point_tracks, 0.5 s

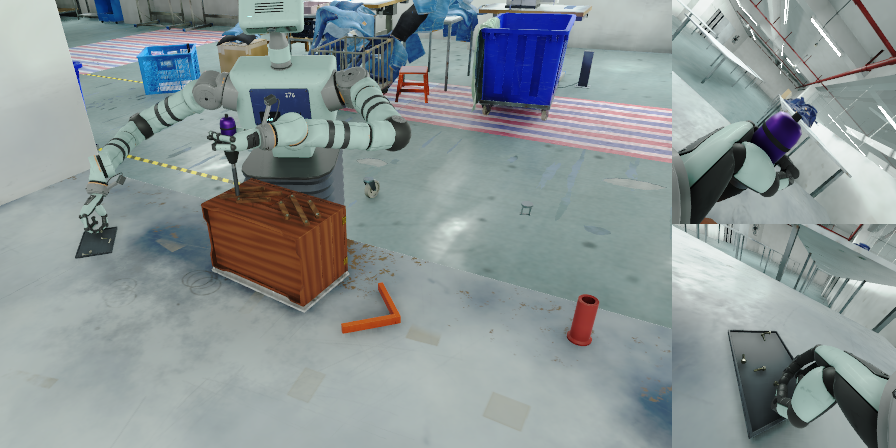R -697 26 1523, 31 91 28, -58 42 -70, 0, tips 15 35 90, 17 46 91, 6 38 53. L -290 -197 1168, -99 -8 9, 12 -52 85, 0, tips 11 -37 96, 17 -26 97, 5 -37 68. Base. Camera 750, -4 -87 -49
0: (81.6, 194.3, 1.490)
1: (102.9, 230.2, 1.530)
2: (96.8, 233.1, 1.516)
3: (0.015, 0.035, 0.090)
4: (0.017, 0.046, 0.091)
5: (0.006, 0.038, 0.053)
10: (259.3, 139.6, 1.157)
11: (209.0, 134.5, 1.177)
12: (206.1, 137.8, 1.160)
13: (0.011, -0.037, 0.096)
14: (0.017, -0.026, 0.097)
15: (0.005, -0.037, 0.068)
base: (0.000, 0.000, 0.000)

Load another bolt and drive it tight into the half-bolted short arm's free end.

0: (82.1, 196.3, 1.493)
1: (103.4, 232.1, 1.534)
2: (97.3, 235.0, 1.520)
3: (0.017, 0.046, 0.083)
4: (0.018, 0.036, 0.085)
10: (259.2, 139.3, 1.157)
11: (208.9, 134.4, 1.177)
12: (206.0, 137.7, 1.160)
13: (0.025, -0.053, 0.089)
14: (0.020, -0.010, 0.084)
15: (0.005, -0.036, 0.062)
